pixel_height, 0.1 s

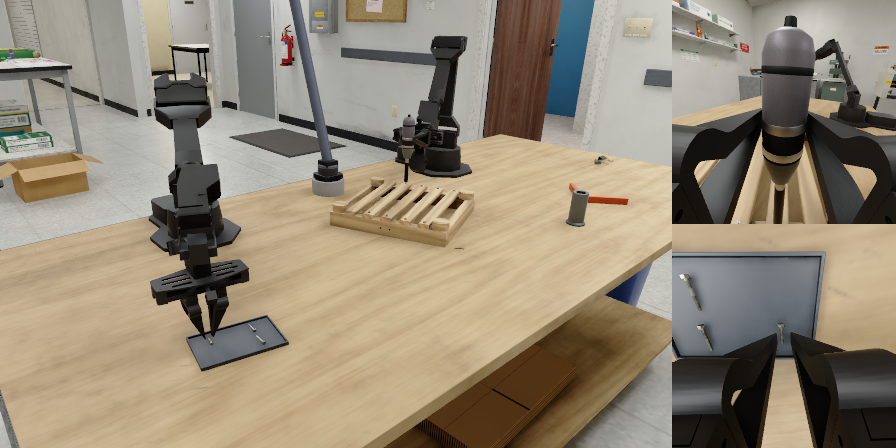R -214 486 732, 0 100 0, -85 0 -53, 12. L 206 329 1461, -45 -9 -89, -89 1 45, 35. Camera 512, 0 37 93, 100 0 0

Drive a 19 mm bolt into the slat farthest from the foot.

R206328026500500500500 L407138183500500500490
